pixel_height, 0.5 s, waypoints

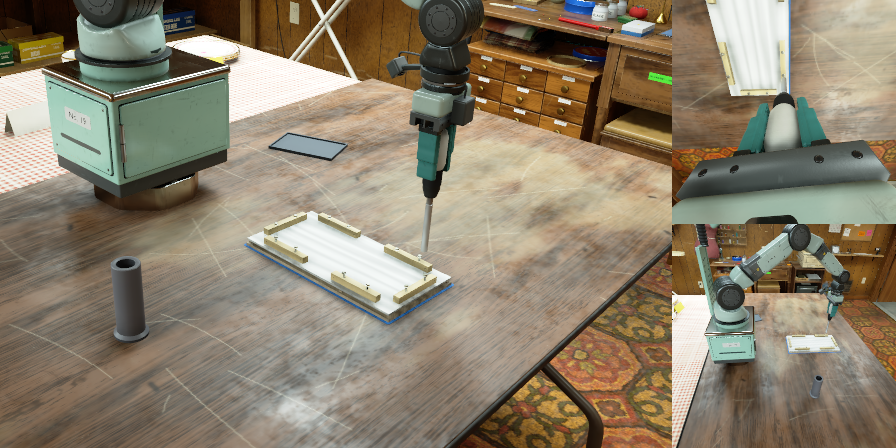R 169 464 1100, 0 100 0, 56 0 83, 35. Camera 655, 2 46 89, 100 -5 0

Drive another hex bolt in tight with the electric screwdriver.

R429167186500501499490
